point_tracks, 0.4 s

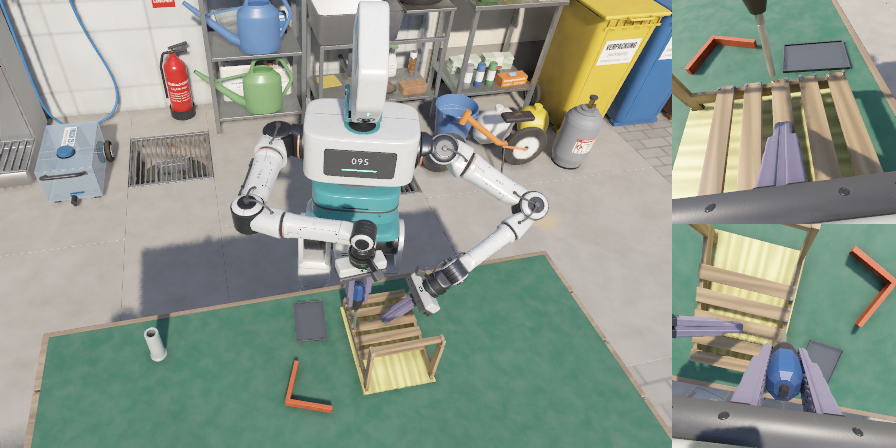R 59 211 1463, -4 71 70, -95 18 -24, 34. L 153 289 1589, -73 59 35, -24 -70 67, 0. Base. Camera 1395, 4 -70 -71
0: (359.1, 270.5, 1.379)
1: (365.2, 296.2, 1.469)
2: (347.0, 300.3, 1.456)
10: (415.9, 296.6, 1.547)
11: (384.0, 315.0, 1.596)
12: (386.0, 320.4, 1.582)
base: (0.000, 0.000, 0.000)

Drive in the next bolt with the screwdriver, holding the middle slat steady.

0: (358.8, 273.1, 1.385)
1: (359.2, 299.8, 1.471)
2: (352.5, 301.3, 1.466)
10: (415.9, 297.1, 1.550)
11: (384.3, 315.5, 1.599)
12: (386.3, 320.9, 1.586)
